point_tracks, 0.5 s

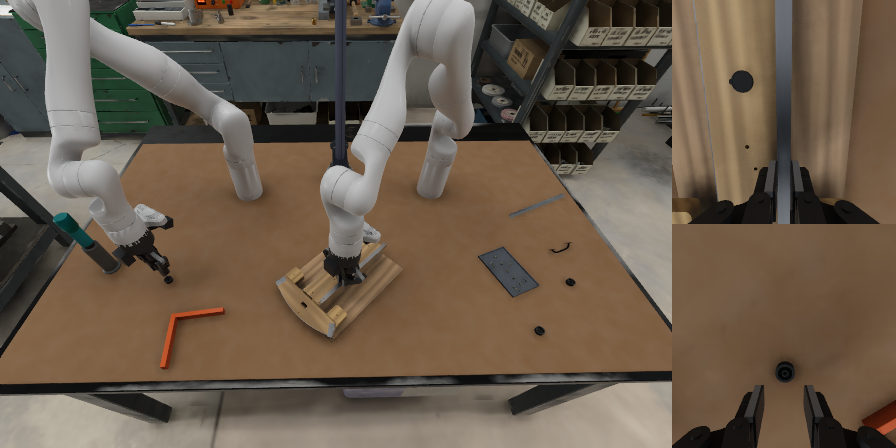R -480 114 817, 0 65 76, 88 37 -31, 33. L 19 139 787, -1 65 76, 71 55 -45, 10. Camera 772, 0 -65 -76
0: (134.2, 238.2, 0.726)
1: (150.0, 261.3, 0.825)
2: (163.6, 269.4, 0.809)
10: (344.1, 249.6, 0.696)
11: (346.6, 280.1, 0.781)
12: (338.3, 272.8, 0.794)

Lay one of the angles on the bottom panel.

0: (134.1, 238.2, 0.725)
1: (149.9, 261.3, 0.825)
2: (163.6, 269.4, 0.809)
10: (341.9, 251.3, 0.701)
11: (343.9, 281.1, 0.787)
12: (336.4, 274.5, 0.799)
